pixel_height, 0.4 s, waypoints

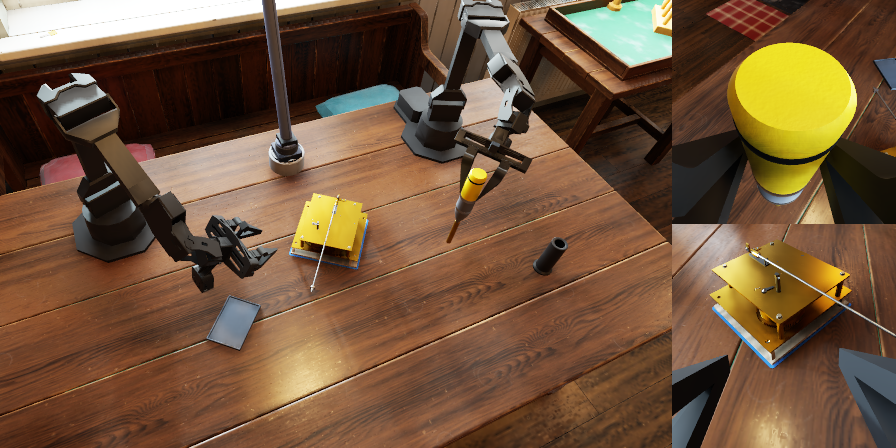R -91 867 622, 65 56 51, 61 0 -79, 59. L 319 697 646, -40 64 -65, -86 -1 52, 33. Camera 1001, 6 78 62, 100 -7 0

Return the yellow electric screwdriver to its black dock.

R263242134 L543194310499474500489
